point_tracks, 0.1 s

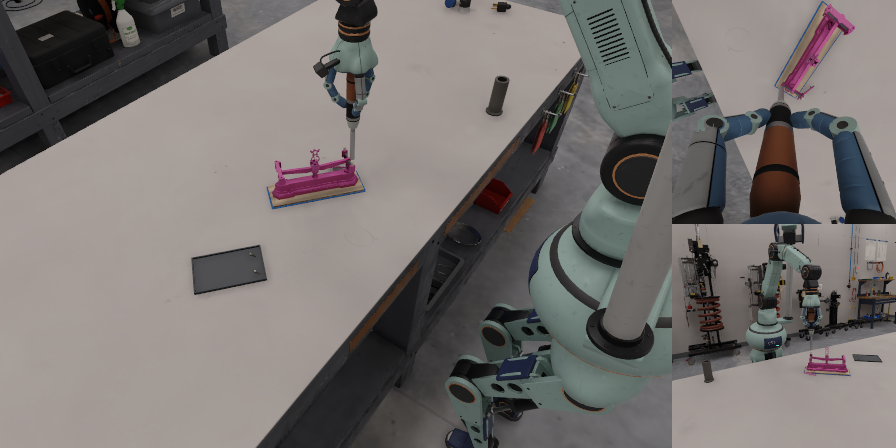R 34 -250 1052, 0 68 73, -28 -70 66, 23, tips 0 -25 144, 15 7 142, -15 7 142. Base. Camera 836, -1 -69 -73
0: (352.7, 48.8, 0.964)
1: (354.5, 108.4, 1.037)
2: (348.4, 97.2, 1.066)
3: (0.000, -0.025, 0.144)
4: (0.015, 0.007, 0.142)
5: (-0.015, 0.007, 0.142)
base: (0.000, 0.000, 0.000)

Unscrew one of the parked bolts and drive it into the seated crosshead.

0: (353.7, 48.8, 0.964)
1: (352.5, 106.5, 1.042)
2: (352.3, 99.0, 1.061)
3: (-0.001, 0.004, 0.127)
4: (0.000, -0.006, 0.130)
5: (0.004, -0.014, 0.125)
